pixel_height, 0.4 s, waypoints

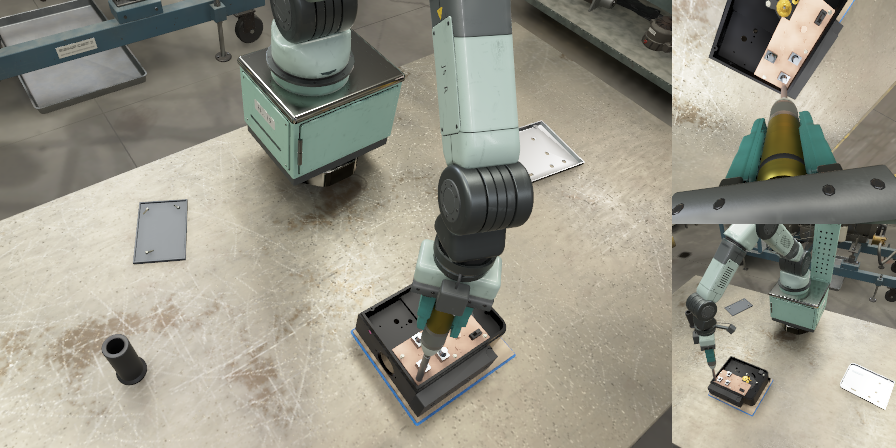R 184 597 299, 3 99 -13, 96 -6 -27, 33. Camera 829, 6 80 60, 100 -8 0

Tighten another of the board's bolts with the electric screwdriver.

R440324232504500501490
